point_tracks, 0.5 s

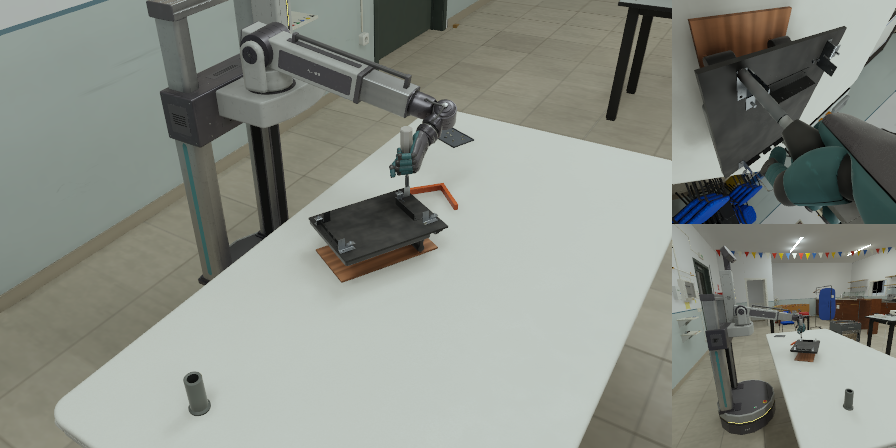R 140 -158 1814, -97 26 6, 19 84 -50, 0, tips 36 65 102, 19 32 74, 6 29 74, -8 26 69, -21 27 69. Base. Camera 1103, -4 -82 -57
0: (426.7, 155.1, 1.807)
1: (384.1, 163.5, 1.819)
2: (385.8, 169.2, 1.809)
3: (0.036, 0.065, 0.102)
4: (0.019, 0.032, 0.074)
5: (0.006, 0.029, 0.074)
6: (-0.008, 0.026, 0.069)
7: (-0.021, 0.027, 0.069)
base: (0.000, 0.000, 0.000)

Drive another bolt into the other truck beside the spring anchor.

0: (426.7, 156.3, 1.809)
1: (384.0, 164.3, 1.820)
2: (385.7, 170.0, 1.810)
3: (0.035, 0.071, 0.098)
4: (0.019, 0.030, 0.064)
5: (0.005, 0.029, 0.072)
6: (-0.008, 0.029, 0.052)
7: (-0.017, 0.027, 0.053)
